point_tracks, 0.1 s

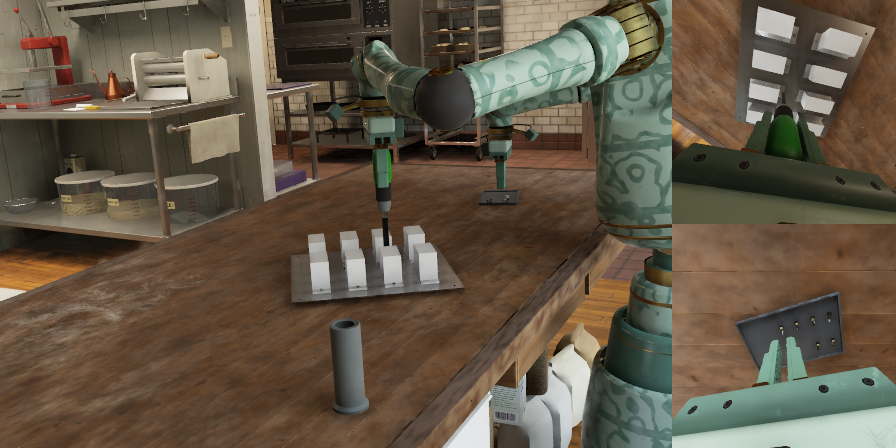R 440 -107 2050, 7 97 25, -32 26 -91, 10. L 85 -85 1448, 6 97 25, -6 -24 97, 34. Base. Camera 476, -7 -97 -25
0: (499.4, 138.0, 2.020)
1: (500.9, 181.5, 2.063)
2: (499.6, 183.9, 2.036)
10: (377.0, 114.1, 1.418)
11: (378.6, 175.3, 1.474)
12: (381.9, 180.6, 1.422)
base: (0.000, 0.000, 0.000)

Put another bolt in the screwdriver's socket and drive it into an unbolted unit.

10: (377.9, 114.7, 1.416)
11: (380.4, 177.6, 1.456)
12: (381.7, 179.7, 1.436)
